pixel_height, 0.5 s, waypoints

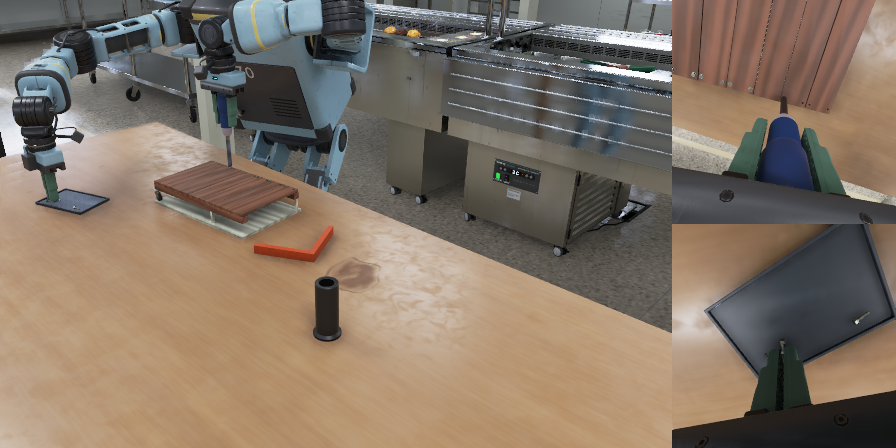R -693 595 1371, 0 100 0, 73 0 -68, 3. L -271 434 1459, 0 100 0, -80 0 60, 34. Base. Camera 619, 0 44 90, 100 0 0

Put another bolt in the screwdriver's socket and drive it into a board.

R051194024500500500504 L225119185500500500486 B500500500
